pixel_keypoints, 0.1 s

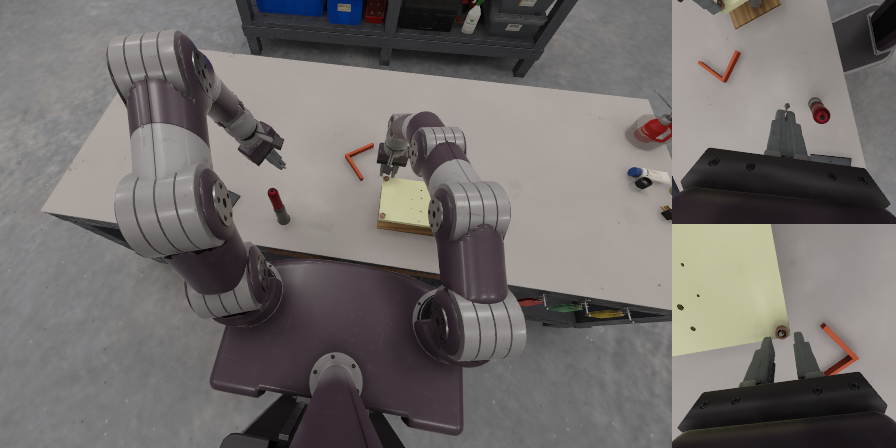R 182 -182 967, 0 40 92, -99 -15 6, 29. L -164 -174 788, 33 33 89, -59 80 -8, 1. Base. Camera 940, 0 -40 -92

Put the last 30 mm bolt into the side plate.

R558387474555421478543418476 L432379515455418509458413509 B500500500
